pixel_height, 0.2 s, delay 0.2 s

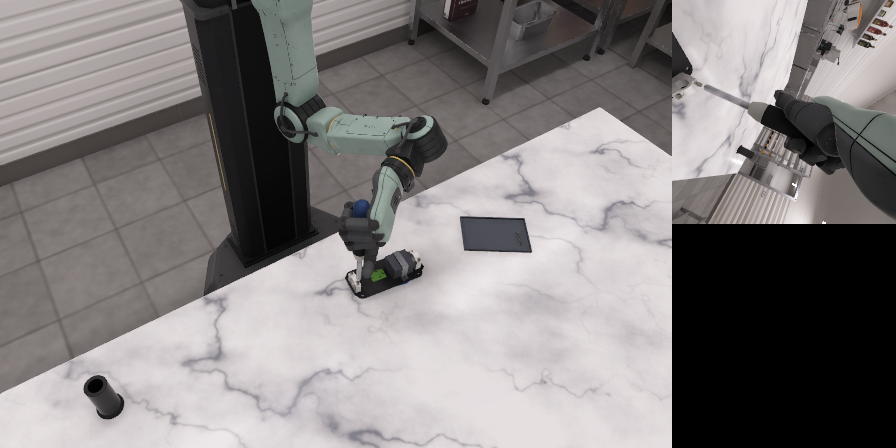R -14 803 641, -93 32 -19, 21 3 -98, 0, tips 80 114 95, 28 38 83, 6 37 69, -16 38 60. Camera 996, 0 76 65, 100 0 0

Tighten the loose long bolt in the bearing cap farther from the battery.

R325241186500500499500t499500501i500500495m500503500r500503498
